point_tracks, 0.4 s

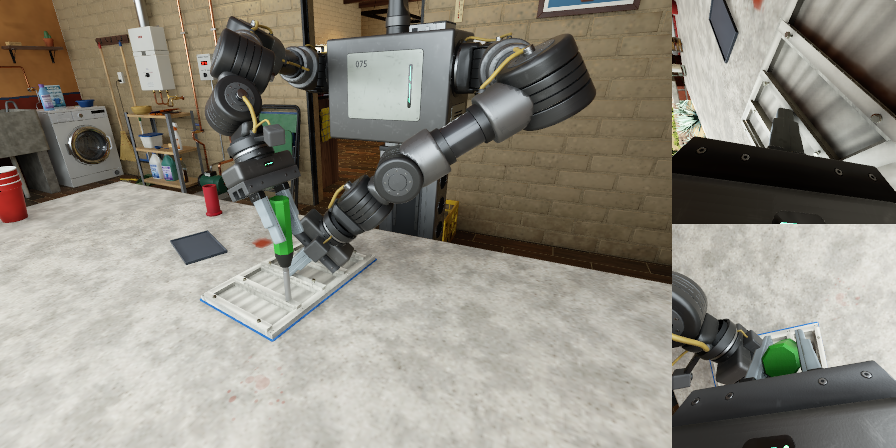R -78 11 568, 39 92 10, -61 33 -72, 31. L -88 88 703, -66 59 46, 70 70 11, 0. Base. Camera 388, -3 -92 -40
0: (255.4, 159.8, 0.556)
1: (297.0, 224.8, 0.586)
2: (274.5, 235.9, 0.550)
10: (330.6, 232.0, 0.648)
11: (294.2, 270.9, 0.704)
12: (286.9, 263.8, 0.702)
base: (0.000, 0.000, 0.000)

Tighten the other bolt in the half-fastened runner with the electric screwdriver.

0: (255.3, 163.9, 0.558)
1: (290.3, 231.7, 0.577)
2: (281.5, 236.2, 0.563)
10: (329.9, 234.2, 0.650)
11: (294.1, 273.0, 0.706)
12: (286.8, 266.0, 0.704)
